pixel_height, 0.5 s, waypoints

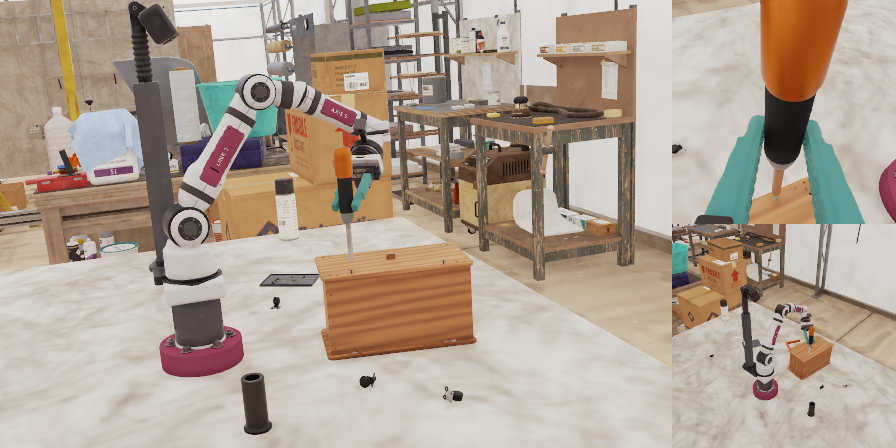R -4 293 1431, -31 46 -83, -94 0 35, 29. Camera 608, -2 22 97, 100 8 0

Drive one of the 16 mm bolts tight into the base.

R346211301500500500471
